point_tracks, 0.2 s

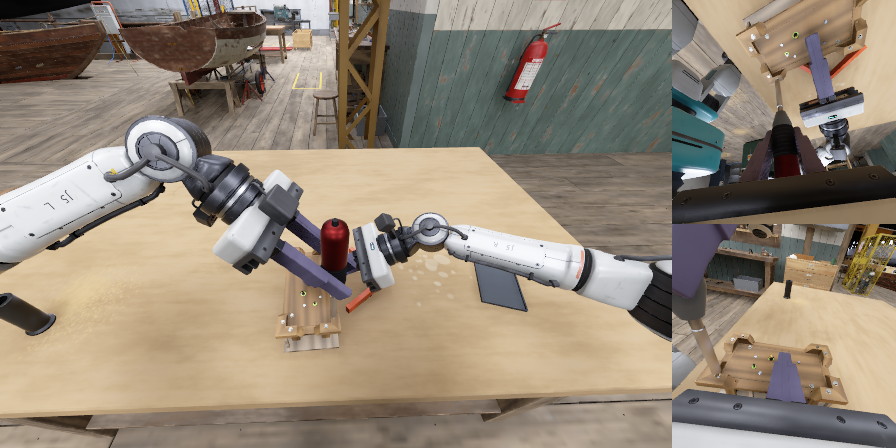R -55 116 507, -89 39 26, -9 -68 73, 0. L 10 77 349, 70 60 38, 20 -67 71, 36. Base. Camera 1277, 0 -73 -68
0: (361.0, 257.9, 0.476)
1: (309.2, 281.7, 0.500)
2: (309.1, 273.6, 0.514)
10: (276.4, 226.8, 0.304)
11: (345.1, 261.0, 0.369)
12: (338.2, 293.0, 0.329)
base: (0.000, 0.000, 0.000)

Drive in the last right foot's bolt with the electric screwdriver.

0: (361.0, 259.4, 0.479)
1: (309.9, 283.5, 0.503)
2: (309.8, 275.5, 0.518)
10: (276.6, 226.9, 0.305)
11: (343.0, 270.4, 0.358)
12: (340.5, 281.7, 0.343)
